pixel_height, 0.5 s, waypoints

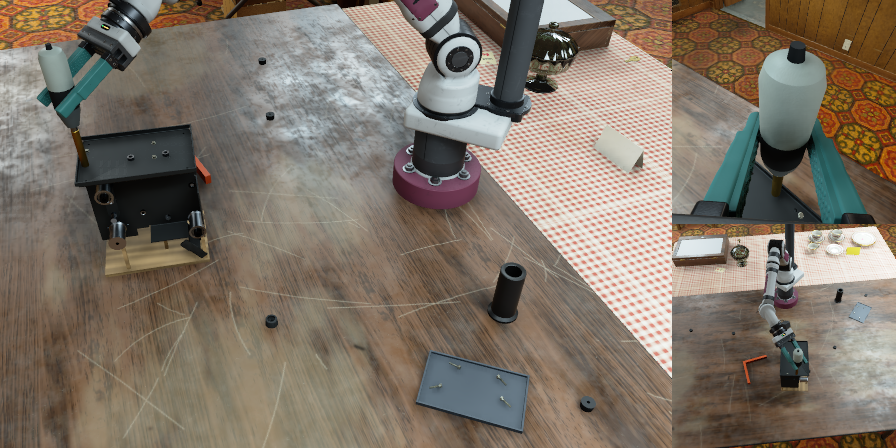R -395 486 812, -57 46 -68, -77 0 64, 37. Camera 795, 1 66 75, 100 -1 0

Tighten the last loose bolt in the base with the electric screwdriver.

R056103306501500500463
